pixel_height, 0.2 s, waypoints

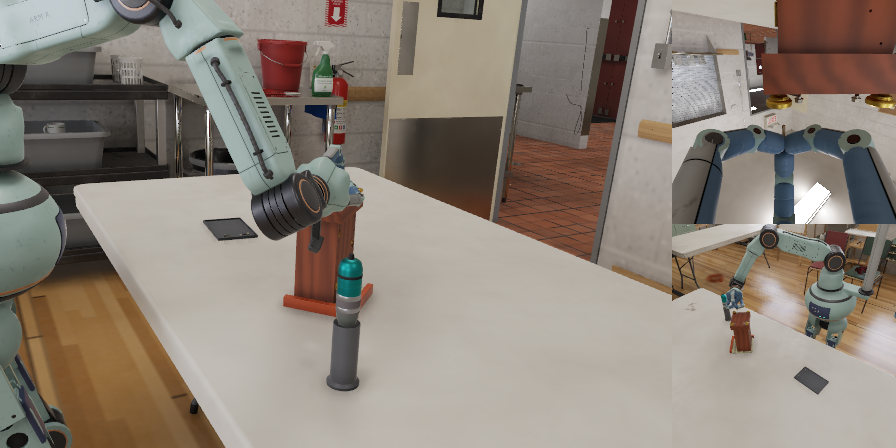R 22 248 1077, 30 4 95, -82 -50 28, 0, tips 0 -8 133, 7 4 132, -7 4 132. Base. Camera 494, 2 29 96, 100 -6 0

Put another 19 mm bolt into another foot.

R341181238503503500500t500503497i493496494m505498497 B500500500
